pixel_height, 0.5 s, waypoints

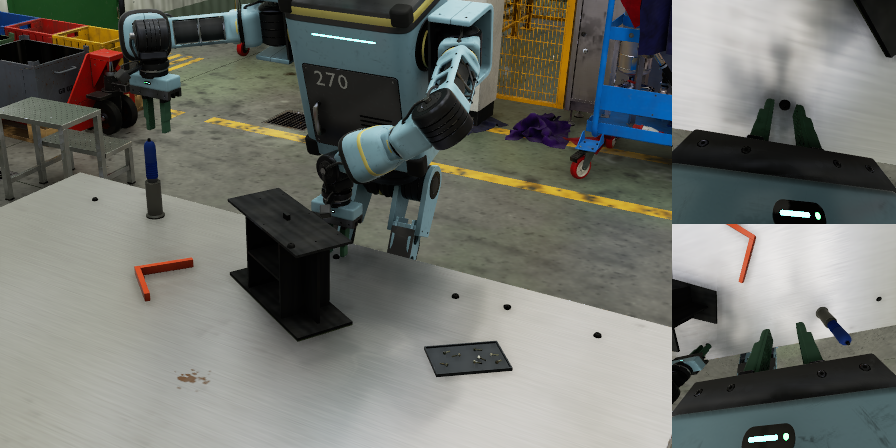R -401 670 1950, 0 100 0, -87 0 50, 34. L 8 944 1873, 0 100 -1, -86 1 50, 28. Base. Camera 966, 0 42 91, 100 -1 0

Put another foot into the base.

R157125296 L335252011500500500500 B500500500
